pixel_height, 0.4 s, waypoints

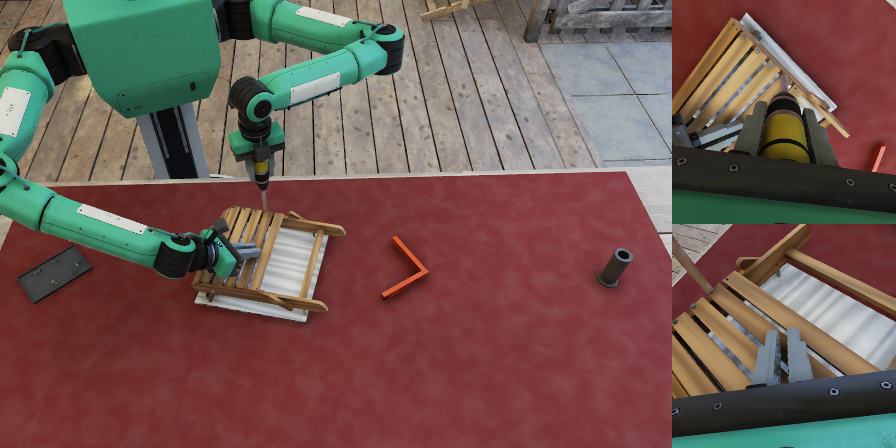R -185 1041 779, 65 57 50, 61 0 -79, 8. L -165 920 909, -1 100 -1, 92 1 39, 34. Base. Camera 1136, 1 77 64, 100 -1 0

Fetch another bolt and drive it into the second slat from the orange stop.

R252250093500500500501 L260174212501500500466 B500500500
